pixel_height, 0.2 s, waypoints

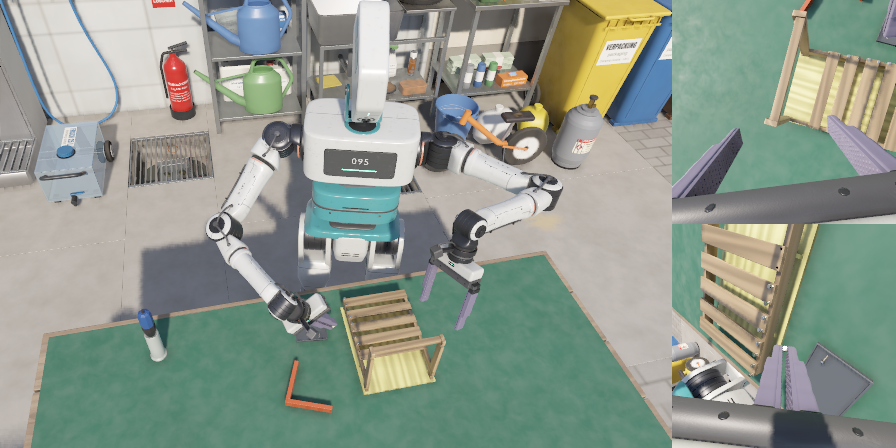R 40 1313 887, 51 79 34, -74 60 -29, 6. L 325 1115 803, -13 95 -28, -58 16 80, 116. Base. Camera 1395, 3 71 71, 100 -4 0

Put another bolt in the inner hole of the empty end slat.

R335326090475478489494 L441309280 B500500500
